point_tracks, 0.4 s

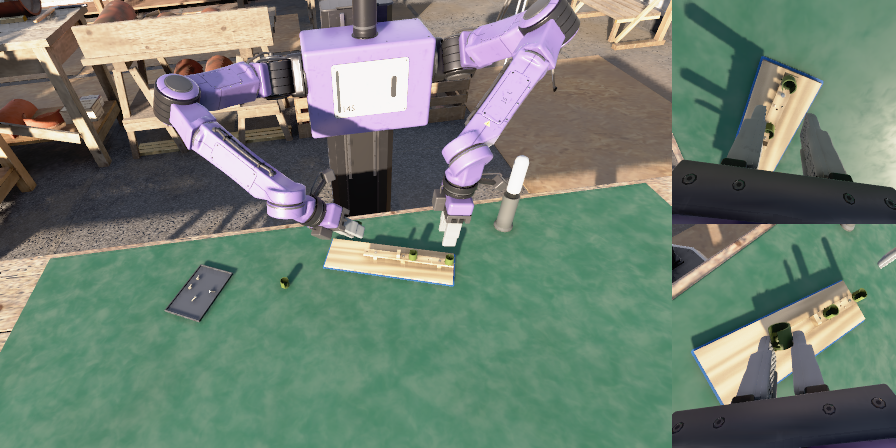R 44 17 973, 70 32 64, 68 -1 -74, 20. L 252 21 925, 0 74 67, -4 67 -74, 38. Base. Camera 779, -7 -73 -68
0: (316.7, 213.2, 0.896)
1: (347.8, 230.1, 0.987)
2: (359.7, 230.1, 0.958)
10: (457.1, 190.2, 0.844)
11: (448.9, 241.5, 0.903)
12: (444.6, 223.9, 0.946)
base: (0.000, 0.000, 0.000)

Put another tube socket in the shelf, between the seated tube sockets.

0: (349.6, 230.2, 0.891)
1: (391.9, 227.4, 0.958)
2: (399.1, 236.0, 0.931)
10: (449.1, 155.8, 0.813)
11: (427.9, 210.9, 0.865)
12: (429.3, 196.2, 0.910)
